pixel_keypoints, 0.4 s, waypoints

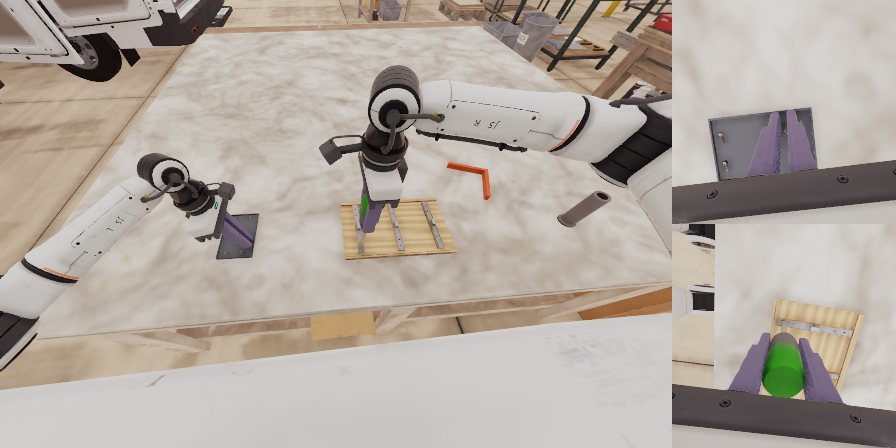R 69 -11 498, -2 56 83, -9 -83 56, 37. L -245 46 611, 24 53 81, 9 82 -56, 10. Base. Camera 555, 0 -57 -82

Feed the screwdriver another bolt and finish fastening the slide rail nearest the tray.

R539434508532505511528480500 L381490512409534507410516514 B500500500
